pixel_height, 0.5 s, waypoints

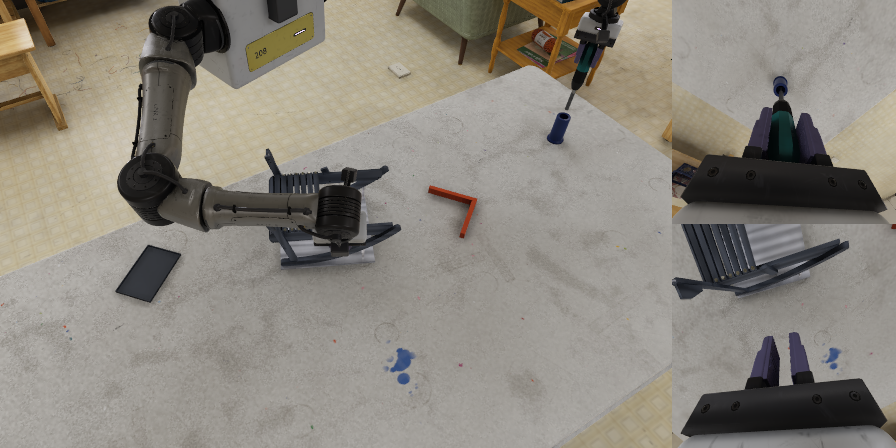R -8 806 628, 0 92 39, 100 0 0, 16. L 633 783 1193, -9 98 -15, -86 0 50, 30. Base. Camera 1064, -2 77 64, 100 2 0

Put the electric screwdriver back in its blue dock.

R340239258 L584062267500500500470 B499500500
